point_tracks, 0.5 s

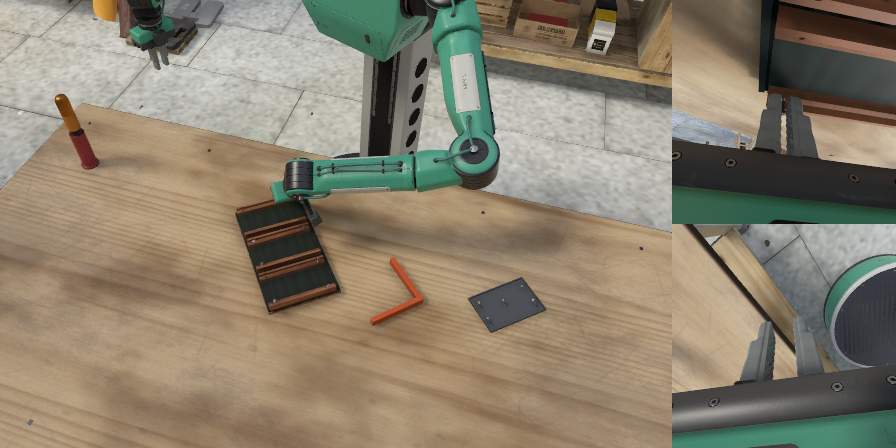R -499 -460 1625, -1 64 77, 68 -57 47, 18. L -115 -71 1456, -18 14 97, -94 27 -22, 6. Base. Camera 1122, 0 -64 -77
0: (149.7, 23.7, 1.533)
1: (154.5, 64.7, 1.616)
2: (165.5, 58.9, 1.634)
10: (295.6, 185.7, 1.340)
11: (285.2, 196.7, 1.454)
12: (295.0, 194.1, 1.459)
base: (0.000, 0.000, 0.000)

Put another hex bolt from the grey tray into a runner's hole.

0: (149.7, 23.7, 1.533)
1: (154.5, 64.7, 1.617)
2: (165.5, 58.9, 1.635)
10: (295.7, 186.9, 1.344)
11: (285.7, 197.8, 1.458)
12: (294.6, 195.4, 1.463)
